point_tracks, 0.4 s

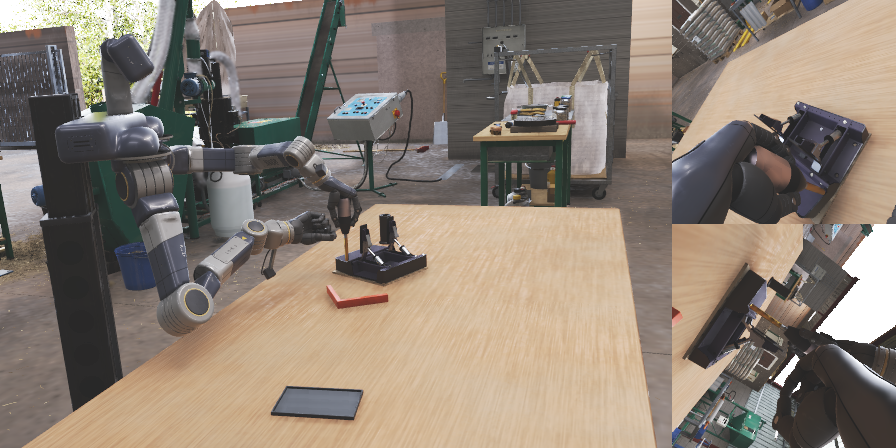R 6 29 1683, 100 5 -2, 3 -24 97, 0, tips 18 41 106, 19 53 108, 7 43 68, -10 41 60, -21 41 55. L 26 -6 1813, 6 97 24, -95 13 -29, 26, tips 13 -25 124, 25 -65 125, 7 -65 125, -10 -43 56, -21 -42 51. Base. Camera 580, -6 -97 -23
0: (291.5, 232.0, 1.686)
1: (337.1, 235.1, 1.673)
2: (337.3, 233.2, 1.693)
3: (0.018, 0.041, 0.106)
4: (0.019, 0.053, 0.108)
5: (0.007, 0.043, 0.068)
6: (-0.010, 0.041, 0.060)
7: (-0.021, 0.041, 0.055)
10: (341.6, 179.1, 1.784)
11: (336.5, 222.1, 1.806)
12: (351.8, 219.9, 1.820)
13: (0.013, -0.025, 0.124)
14: (0.025, -0.065, 0.125)
15: (0.007, -0.065, 0.125)
16: (-0.010, -0.043, 0.056)
17: (-0.021, -0.042, 0.051)
base: (0.000, 0.000, 0.000)

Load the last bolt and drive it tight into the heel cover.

0: (291.6, 232.0, 1.686)
1: (337.2, 235.2, 1.674)
2: (337.4, 233.2, 1.693)
3: (0.018, 0.043, 0.105)
4: (0.019, 0.051, 0.107)
5: (0.007, 0.044, 0.067)
6: (-0.010, 0.042, 0.060)
10: (341.8, 181.4, 1.786)
11: (339.1, 224.0, 1.810)
12: (349.4, 222.5, 1.819)
13: (0.019, -0.063, 0.108)
14: (0.021, -0.046, 0.119)
15: (0.005, -0.047, 0.117)
17: (-0.021, -0.041, 0.051)
